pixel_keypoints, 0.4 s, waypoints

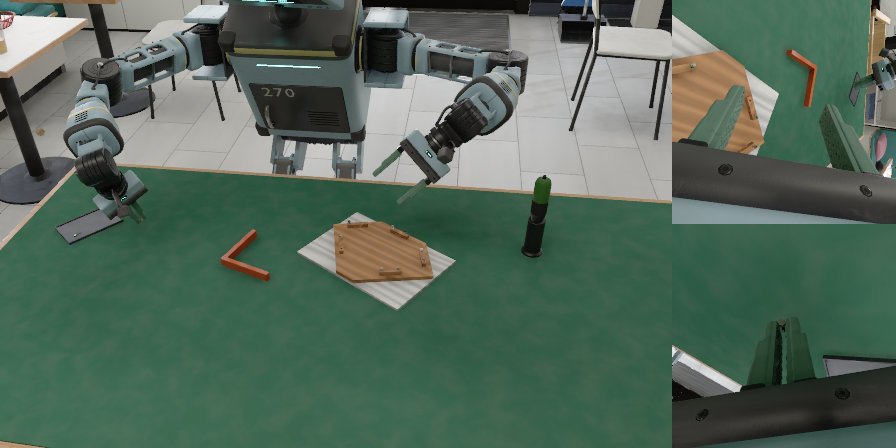R -487 -19 1638, 20 51 84, -74 64 -22, 6. L 116 -82 1420, -74 63 22, -66 -75 -7, 69. Base. Camera 1752, -4 -81 -59

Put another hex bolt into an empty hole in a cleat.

R335450486367488479363497478 L596387500 B500500500
